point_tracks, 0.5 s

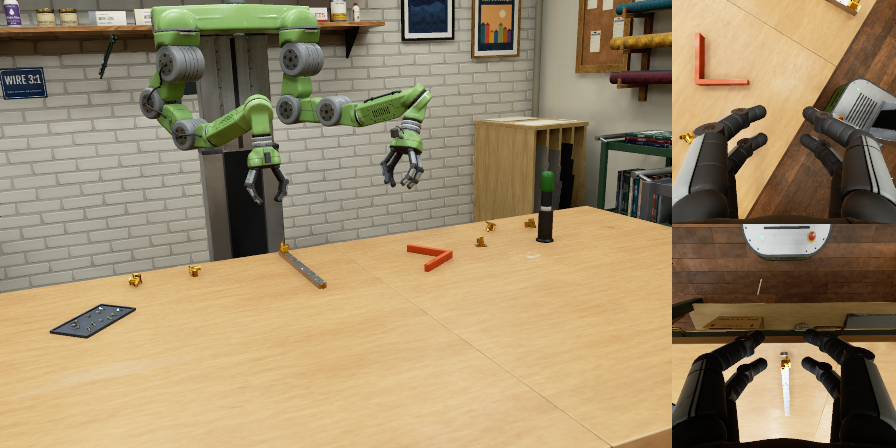R -197 -74 1706, 9 99 14, 93 -14 35, 42, tips 18 -29 147, 18 29 147, -18 29 146, -18 -29 146. L 182 -123 1704, -23 97 -9, -77 -12 62, 40, tips 18 28 146, 18 -28 146, -18 -28 146, -18 28 146. Base. Camera 1242, -5 -97 -25
0: (262.8, 156.3, 1.689)
1: (257.1, 198.9, 1.695)
2: (277.6, 196.2, 1.717)
3: (0.018, -0.029, 0.147)
4: (0.018, 0.029, 0.147)
5: (-0.018, 0.029, 0.146)
6: (-0.018, -0.029, 0.146)
10: (406.5, 141.3, 1.715)
11: (389.1, 180.0, 1.723)
12: (406.3, 181.6, 1.686)
13: (0.018, 0.028, 0.146)
14: (0.018, -0.028, 0.146)
15: (-0.018, -0.028, 0.146)
16: (-0.018, 0.028, 0.146)
base: (0.000, 0.000, 0.000)

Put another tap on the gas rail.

0: (239.4, 169.4, 1.596)
1: (232.8, 214.3, 1.605)
2: (255.4, 211.3, 1.627)
3: (0.018, -0.030, 0.147)
5: (-0.018, 0.030, 0.146)
6: (-0.018, -0.030, 0.146)
10: (406.6, 141.6, 1.714)
11: (389.2, 180.2, 1.722)
12: (406.4, 181.8, 1.685)
15: (-0.018, -0.027, 0.147)
